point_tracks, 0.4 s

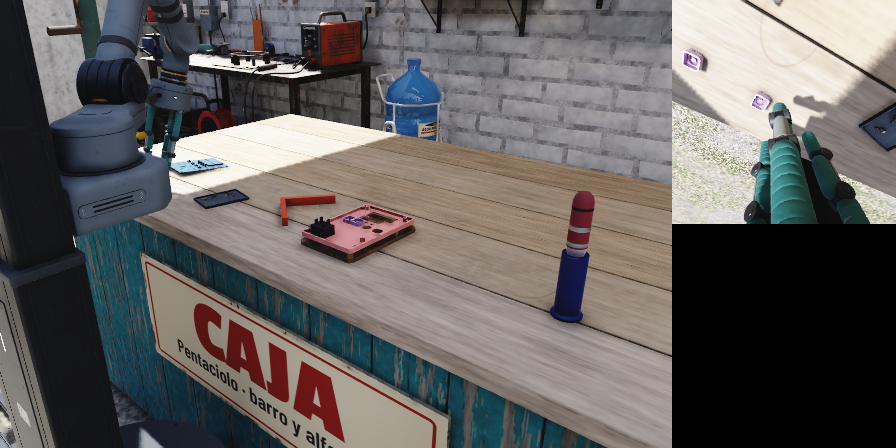R -444 -157 1443, -23 94 23, 86 9 50, 42. Base. Camera 1242, -2 -92 -38
0: (166.6, 113.4, 1.415)
1: (146.0, 158.7, 1.428)
2: (171.2, 162.3, 1.459)
base: (0.000, 0.000, 0.000)

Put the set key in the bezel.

0: (150.4, 122.2, 1.439)
1: (130.2, 167.3, 1.435)
2: (153.2, 170.3, 1.480)
